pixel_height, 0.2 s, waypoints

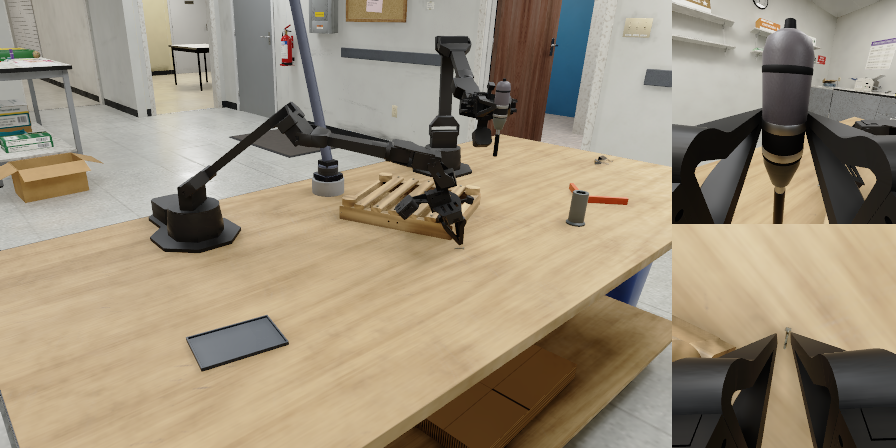R 286 488 1112, 34 94 1, 3 -1 -100, 12. L 414 214 1310, 9 -12 -99, -100 0 -9, 35. Camera 512, 0 37 93, 100 0 0

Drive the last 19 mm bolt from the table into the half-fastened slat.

R457239023500500500500 L500107298500500500490
